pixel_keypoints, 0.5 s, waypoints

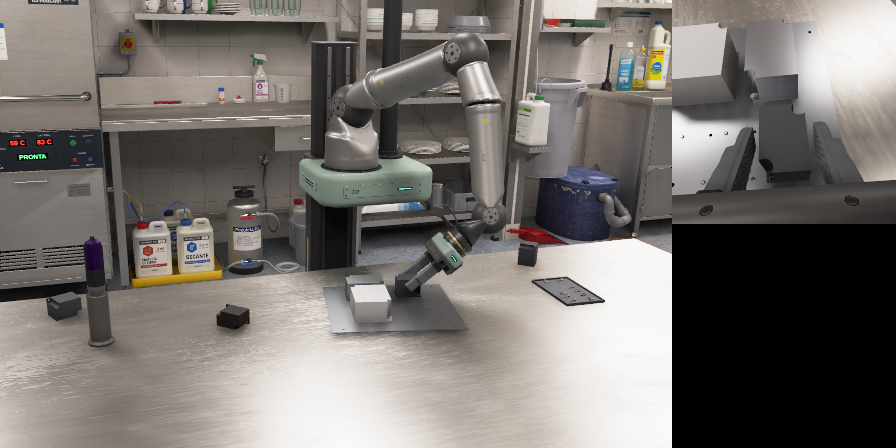R 162 124 1524, -77 62 10, -10 -28 95, 49. Base. Camera 595, 2 -96 -29

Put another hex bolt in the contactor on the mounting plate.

R644510497605566494597550494 B500500500
